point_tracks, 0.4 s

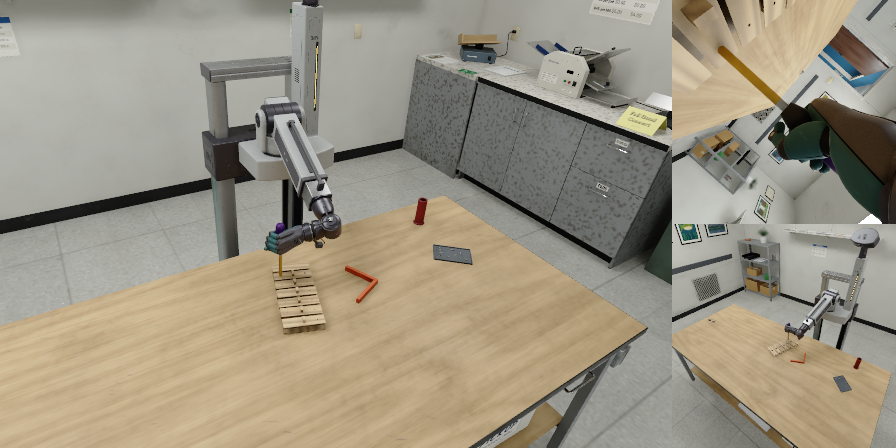R -240 53 1525, -91 -18 37, -40 63 -66, 0, tips 36 64 102, 19 31 74, 5 29 74, -8 26 68, -20 28 67. Base. Camera 1815, 6 -83 -55
0: (294.8, 246.2, 1.481)
1: (264.8, 237.1, 1.532)
2: (261.8, 241.0, 1.519)
3: (0.036, 0.064, 0.102)
4: (0.019, 0.031, 0.074)
5: (0.005, 0.029, 0.074)
6: (-0.008, 0.026, 0.068)
7: (-0.020, 0.028, 0.067)
base: (0.000, 0.000, 0.000)

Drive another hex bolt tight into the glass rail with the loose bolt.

0: (294.9, 247.2, 1.482)
1: (264.9, 237.8, 1.533)
2: (261.9, 241.7, 1.520)
3: (0.035, 0.066, 0.102)
4: (0.020, 0.030, 0.070)
6: (-0.009, 0.027, 0.063)
7: (-0.018, 0.029, 0.053)
